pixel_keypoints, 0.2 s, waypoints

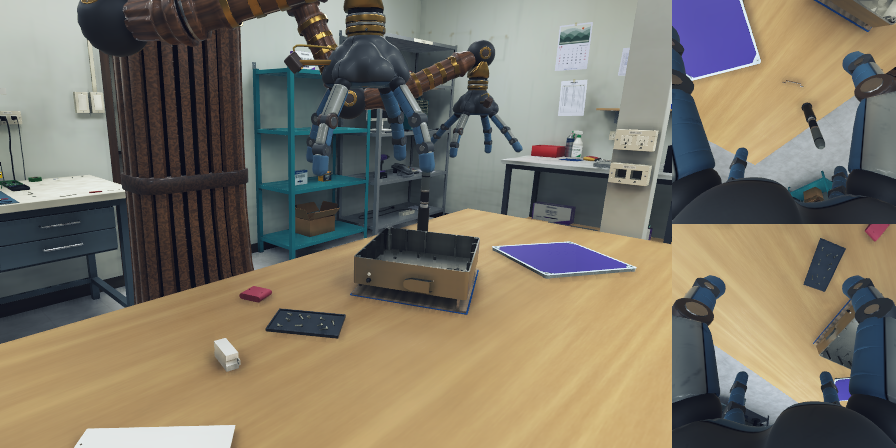R 46 -107 730, 1 97 25, 62 -20 76, 195, tips 0 -110 179, 109 0 179, 0 109 179, -109 0 179. L 424 -231 1426, -2 97 25, -70 16 -70, 195, tips 0 110 179, 146 0 158, 0 -110 179, -146 0 158. Base. Camera 1198, 1 -97 -25

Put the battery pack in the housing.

R483289361427437351529411380r500500500 L637330500t500500500i500500500r500500500
